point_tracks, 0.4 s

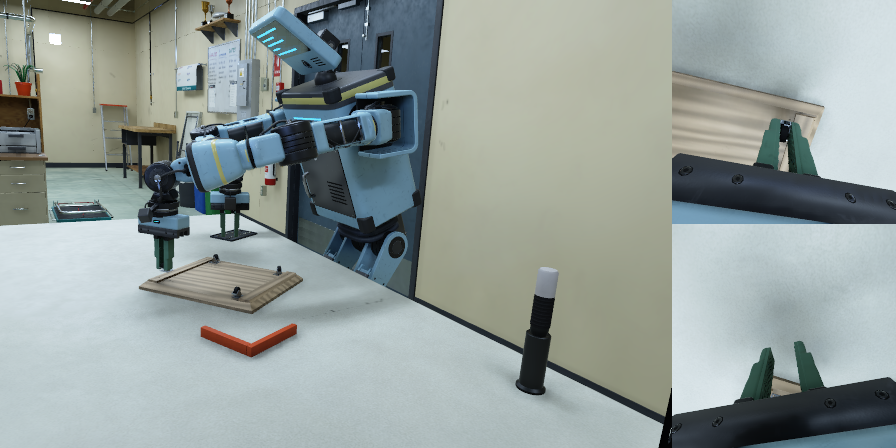R -319 26 1466, -5 98 21, 97 0 24, 26. L -406 95 1156, -6 98 20, -93 -12 34, 11. Base. Camera 419, 6 -98 -20
0: (229.1, 192.0, 1.441)
1: (220.9, 231.6, 1.461)
2: (236.6, 231.6, 1.472)
10: (162.8, 213.2, 1.132)
11: (158.1, 262.1, 1.161)
12: (168.8, 264.1, 1.151)
base: (0.000, 0.000, 0.000)

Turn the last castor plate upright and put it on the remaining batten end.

10: (163.2, 223.0, 1.138)
11: (160.9, 271.7, 1.166)
12: (167.7, 273.0, 1.159)
